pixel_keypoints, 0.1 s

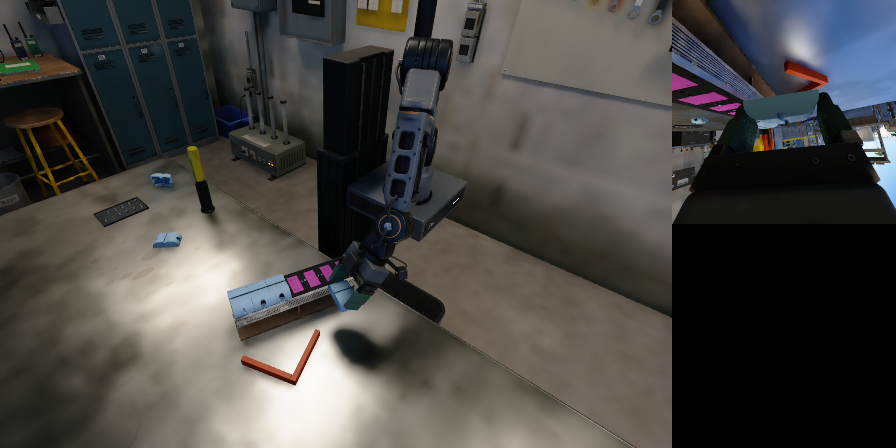R 20 150 771, -54 78 31, 40 57 -72, 74. Base. Camera 1476, 2 -79 -62

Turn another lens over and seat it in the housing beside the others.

R521519511485562503498598518 B500500500
